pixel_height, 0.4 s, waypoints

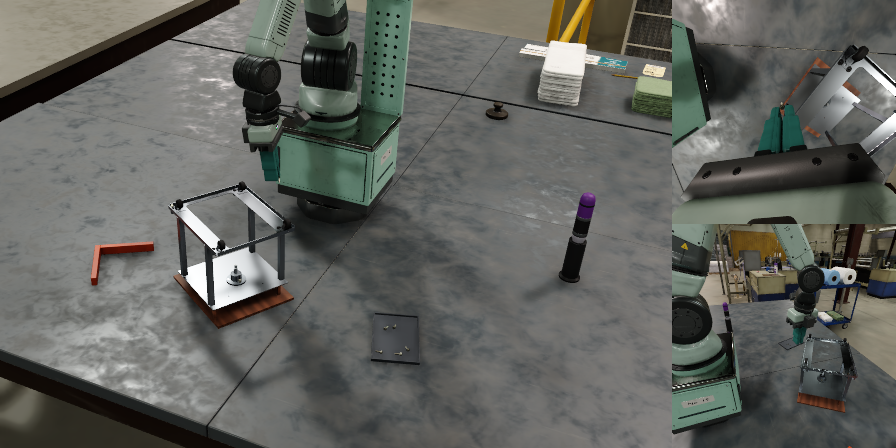R -105 781 1456, 13 99 -2, -16 0 -99, 6. Camera 1026, 2 53 85, 100 -4 0

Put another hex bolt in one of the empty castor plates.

R244164240507572511501
